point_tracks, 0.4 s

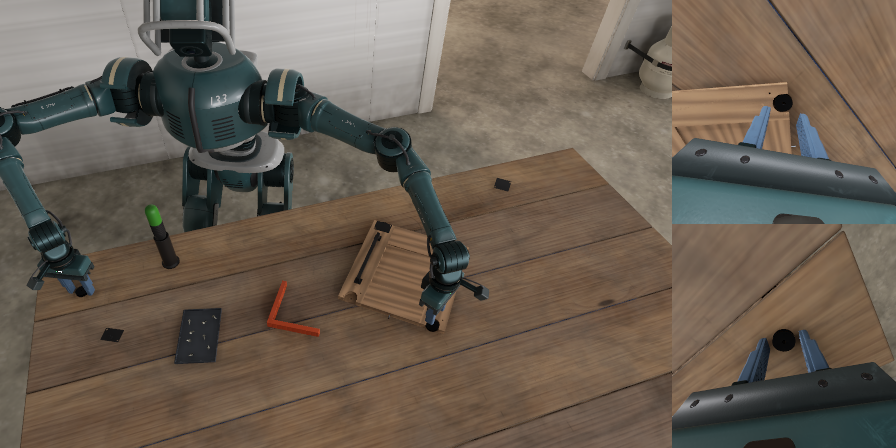R -666 169 1303, -1 68 74, -99 -9 7, 42. L 238 211 1195, 0 68 73, -63 56 -53, 38. Base. Camera 1847, 0 -68 -73
0: (61.2, 259.3, 1.215)
1: (90.9, 289.1, 1.301)
2: (68.0, 286.7, 1.305)
10: (442.6, 281.5, 1.108)
11: (428.0, 319.4, 1.180)
12: (440.8, 303.4, 1.211)
base: (0.000, 0.000, 0.000)

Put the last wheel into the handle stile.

0: (61.5, 259.7, 1.215)
1: (88.4, 289.2, 1.302)
2: (71.0, 287.3, 1.306)
10: (442.7, 281.4, 1.107)
11: (428.0, 319.4, 1.180)
12: (440.9, 303.4, 1.211)
